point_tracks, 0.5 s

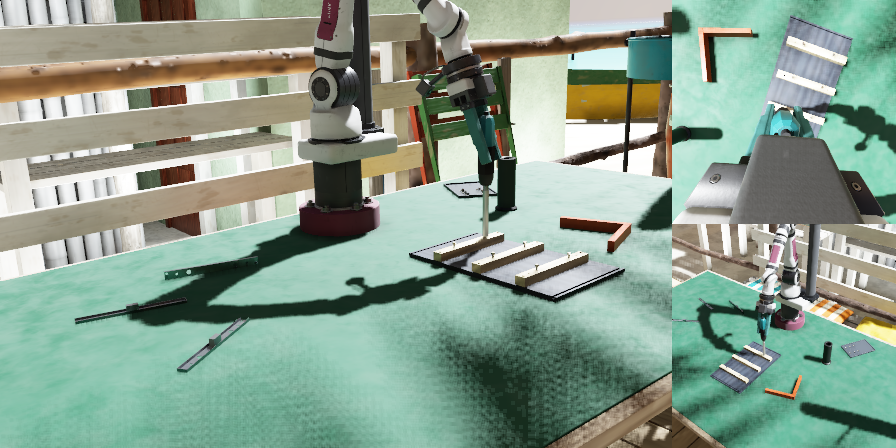R 270 -121 1235, 31 95 4, -63 23 -74, 27. Camera 396, -5 -96 -26
0: (468.2, 88.8, 1.230)
1: (495.1, 152.1, 1.252)
2: (482.5, 156.4, 1.217)

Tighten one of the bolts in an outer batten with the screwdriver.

0: (468.1, 91.1, 1.232)
1: (491.5, 155.6, 1.243)
2: (486.1, 157.4, 1.228)
